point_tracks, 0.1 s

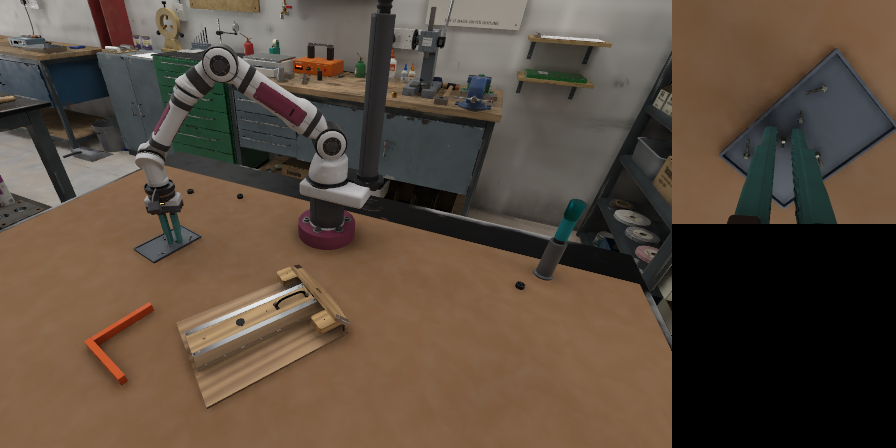R -450 42 955, -4 82 57, -99 4 -13, 13. Camera 599, 4 -83 -55
0: (163.1, 201.1, 0.887)
1: (180.0, 237.7, 0.957)
2: (167.6, 238.2, 0.953)

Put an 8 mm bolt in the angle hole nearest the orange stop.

0: (163.5, 202.4, 0.889)
1: (180.3, 238.8, 0.960)
2: (168.0, 239.4, 0.955)
